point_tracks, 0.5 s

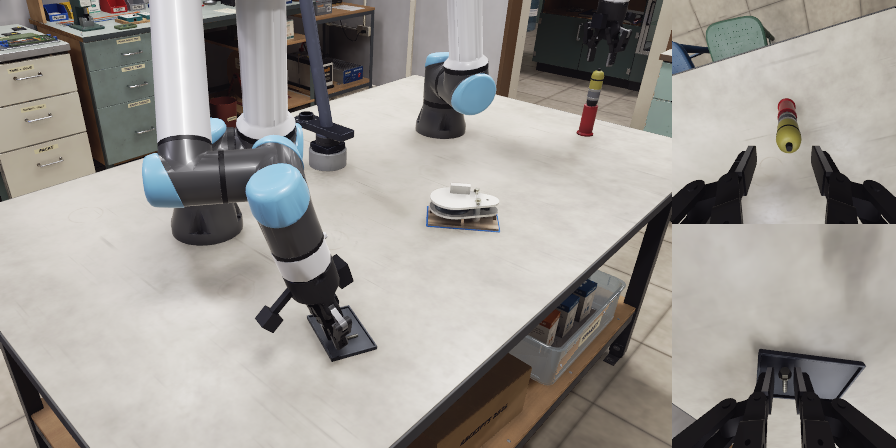R -4 166 905, 26 75 61, -53 -42 74, 20. L 747 -473 1642, -1 87 50, 50 43 -75, 56. Camera 628, 0 -87 -50
0: (310.7, 276.7, 0.831)
1: (339.5, 337.4, 0.890)
2: (326.0, 322.9, 0.920)
10: (610.4, 10.7, 1.582)
11: (611.7, 58.3, 1.613)
12: (589.0, 52.4, 1.670)

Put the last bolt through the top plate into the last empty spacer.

0: (310.8, 279.9, 0.834)
1: (339.5, 340.2, 0.893)
2: (326.0, 325.7, 0.923)
10: (610.5, 10.7, 1.582)
11: (611.7, 58.3, 1.613)
12: (589.0, 52.4, 1.670)
